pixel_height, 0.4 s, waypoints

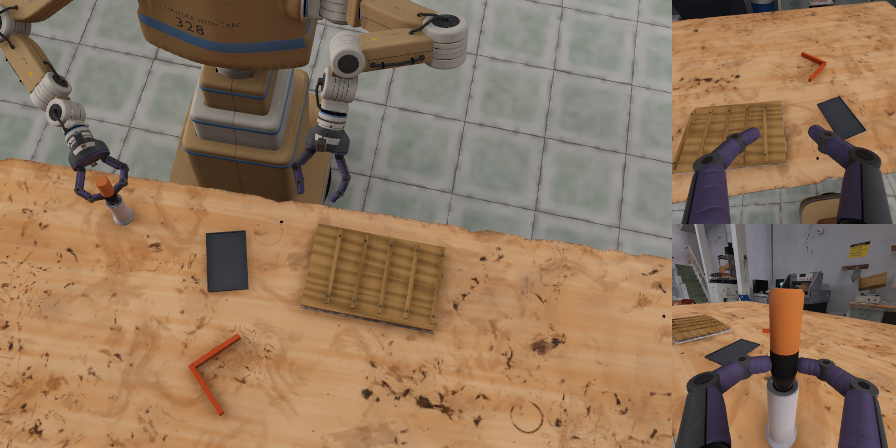R -478 1612 699, 51 8 -85, -86 1 -52, 23, tips 0 -20 130, 0 19 130. L -6 1510 669, -18 67 -72, -97 0 25, 56, tips 0 37 146, 0 -36 146. Base. Camera 1742, 2 93 37, 100 -2 0

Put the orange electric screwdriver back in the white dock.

R110195127500500500485t500515491i500478487 L317191232500500500501t500499500i500500500 B500500500
